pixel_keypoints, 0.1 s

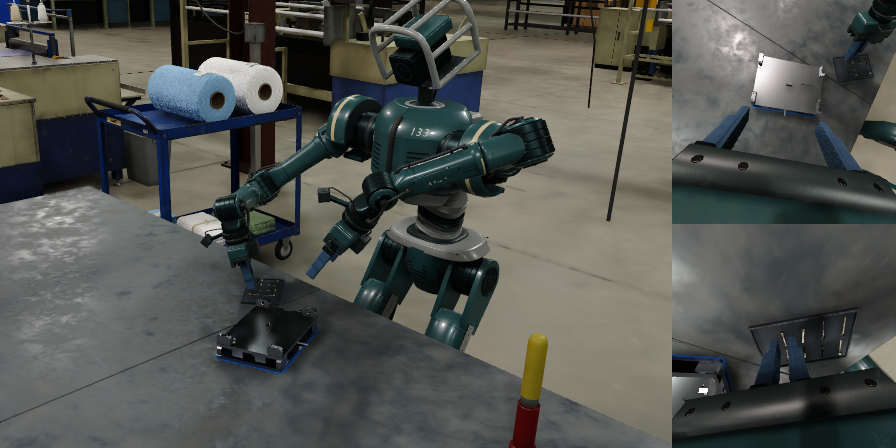R -218 152 1833, 22 92 33, -1 -34 94, 12. L -27 81 1480, -54 69 49, 40 -30 87, 90. Base. Camera 816, 3 -94 -34

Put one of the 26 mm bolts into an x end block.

R402525500 B500500500
